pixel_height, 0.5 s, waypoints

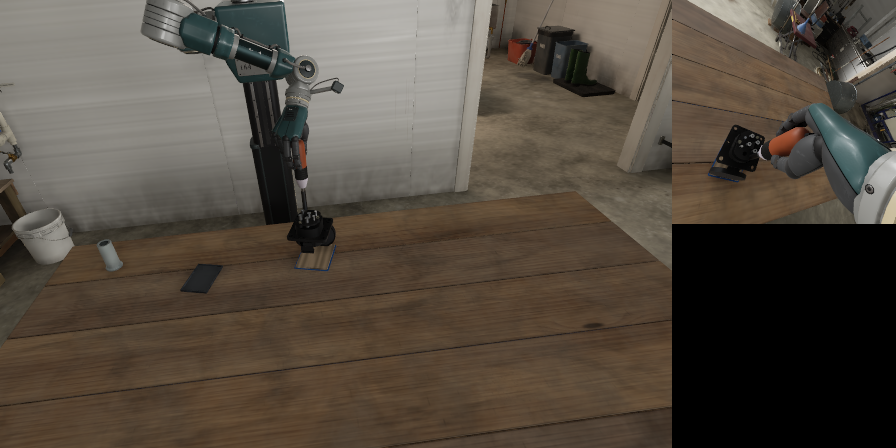R -124 453 970, 0 100 0, -34 0 -94, 26, tips 15 24 124, 23 65 125, 7 65 125, -10 43 56, -22 42 51. Base. Camera 761, -3 56 83, 100 6 0

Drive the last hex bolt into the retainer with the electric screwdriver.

R298162305500500500486t503532489i497483494m499483492r500500500l501499501 B500500501
